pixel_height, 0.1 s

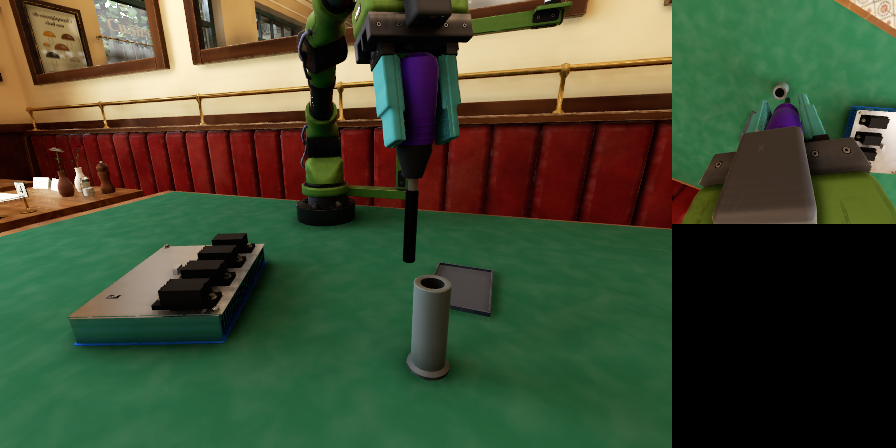R 77 16 316, 7 95 -31, -98 0 -21, 41. Camera 283, -1 31 95, 100 4 0

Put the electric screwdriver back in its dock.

R445132264499499500461
